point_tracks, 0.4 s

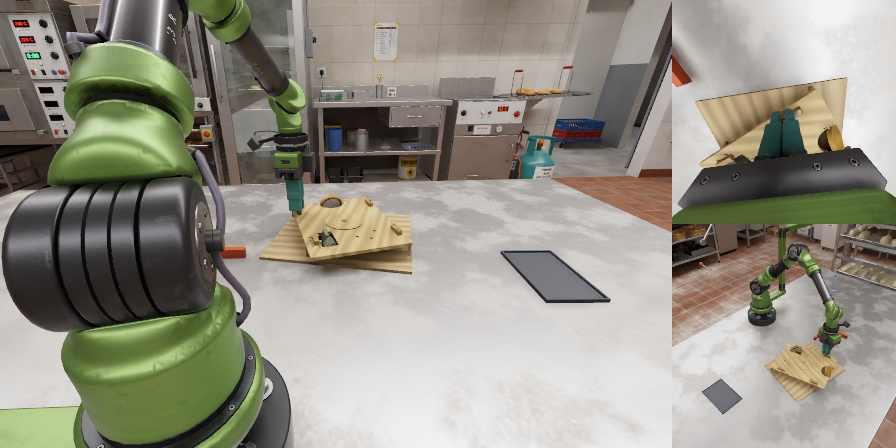R -88 -44 694, 3 91 42, 17 -42 89, 6. Camera 314, -1 -90 -43
0: (290.9, 149.3, 0.643)
1: (293.9, 205.6, 0.683)
2: (297.2, 201.3, 0.706)

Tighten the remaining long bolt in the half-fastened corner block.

0: (290.3, 149.3, 0.643)
1: (292.6, 206.0, 0.681)
2: (296.6, 200.8, 0.708)
